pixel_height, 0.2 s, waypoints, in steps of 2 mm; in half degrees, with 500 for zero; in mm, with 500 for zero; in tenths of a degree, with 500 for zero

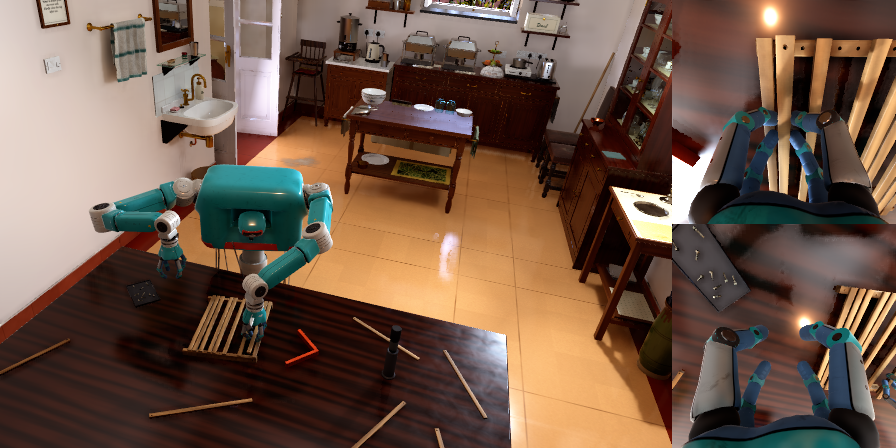R -518 1139 1569, 1 100 1, 74 -1 -67, 50, tips 0 -32 123, 31 0 123, 0 31 123, -31 0 123. L -189 1265 1386, -1 100 -5, -75 -4 -65, 19, tips 0 17 122, 16 0 122, 0 -16 123, -16 0 122. Base. Camera 2069, 4 49 87, 100 -8 0

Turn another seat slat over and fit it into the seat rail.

R172271465500500500501t500500500i500500500m500500500r500500500 L253336402500500500485t500498499i496498498m500506498r506498498 B500500500
